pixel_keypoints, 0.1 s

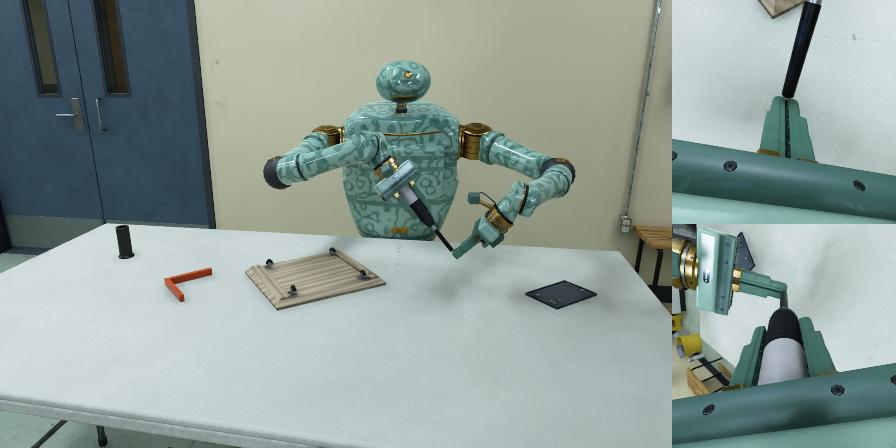R 215 -36 1326, 62 78 2, -78 62 -6, 31. L 314 74 1325, -63 64 44, 33 -28 90, 2. Base. Camera 578, -2 -95 -30

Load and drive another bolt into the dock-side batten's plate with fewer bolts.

R554425500587477500581484501 L656497500621539497620542503
